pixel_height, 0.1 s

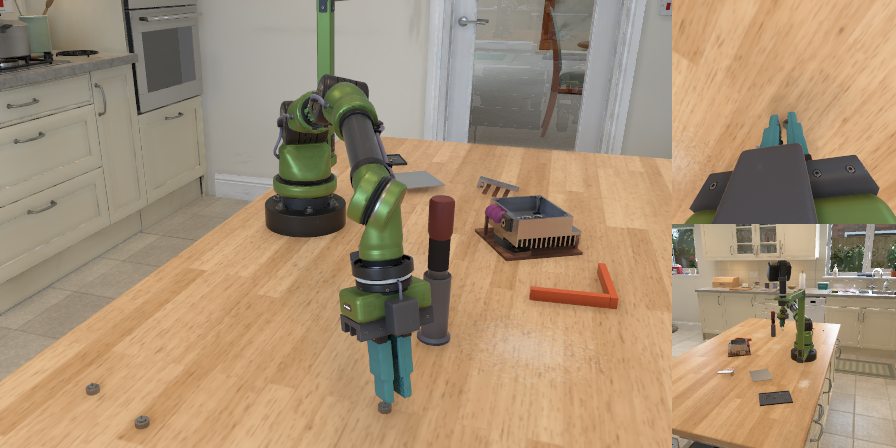R 66 444 617, 10 98 -19, -90 0 -44, 12. Camera 485, 0 36 93, 100 0 0

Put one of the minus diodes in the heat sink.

R390387039
